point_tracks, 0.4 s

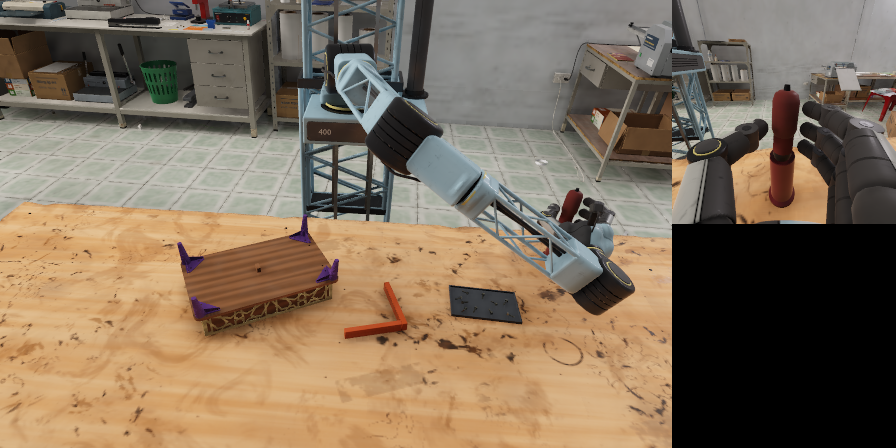R 556 -26 1064, 23 -52 83, 97 17 -16, 43, tips 0 -34 176, 30 32 178, 0 32 178, -30 32 178. Camera 702, 2 -83 -56
0: (580.3, 239.7, 0.965)
1: (555.1, 210.0, 1.069)
2: (582.9, 214.3, 1.059)
3: (0.000, -0.034, 0.176)
4: (0.030, 0.032, 0.178)
5: (0.000, 0.032, 0.178)
6: (-0.030, 0.032, 0.178)

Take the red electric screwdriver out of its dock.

0: (584.3, 238.5, 0.963)
1: (555.6, 209.7, 1.068)
2: (583.2, 213.7, 1.061)
6: (-0.030, 0.032, 0.179)
